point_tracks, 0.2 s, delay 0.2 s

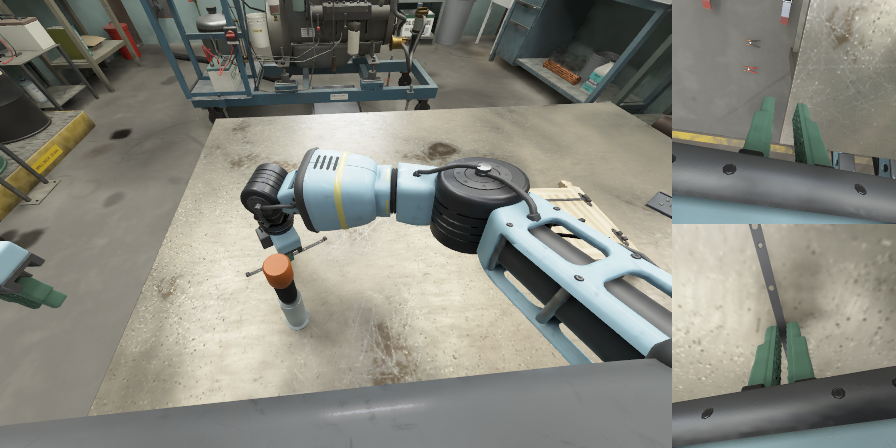R -115 72 571, 0 62 79, 50 68 -53, 8. L -441 113 362, 0 62 78, 100 -3 2, 20. Base. Head -5 52. Camera 1266, 0 -62 -79
0: (276.9, 222.1, 0.476)
1: (284.5, 249.0, 0.578)
2: (289.1, 257.8, 0.564)
10: (-60.0, 257.6, 0.268)
11: (55.9, 297.8, 0.362)
12: (28.9, 298.6, 0.361)
base: (0.000, 0.000, 0.000)
head: (-0.087, 0.906)

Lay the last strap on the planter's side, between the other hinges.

0: (277.0, 222.7, 0.478)
1: (284.8, 249.9, 0.579)
2: (288.9, 257.7, 0.566)
10: (-59.7, 257.5, 0.268)
11: (56.0, 297.6, 0.363)
12: (29.1, 298.5, 0.362)
